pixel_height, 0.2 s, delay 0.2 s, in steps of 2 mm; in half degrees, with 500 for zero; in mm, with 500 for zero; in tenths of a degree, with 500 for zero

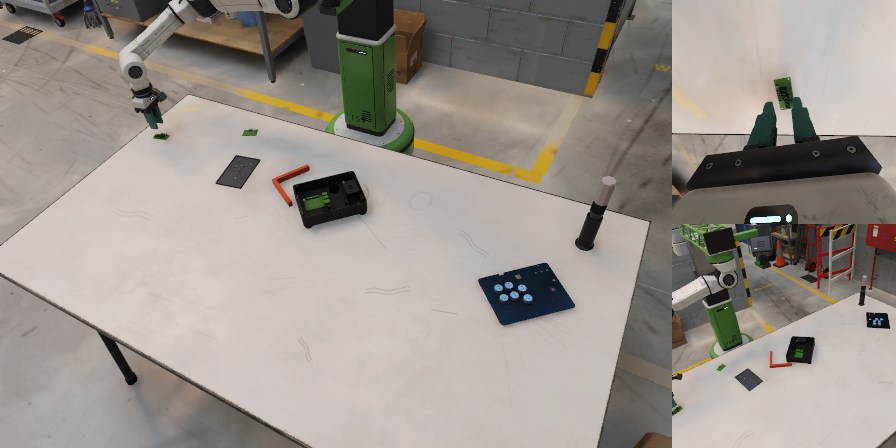R -756 1072 1573, 0 100 0, -31 0 -95, 25. Base. Camera 1897, -7 73 68, 100 9 0

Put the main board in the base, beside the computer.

R156123410500499500492
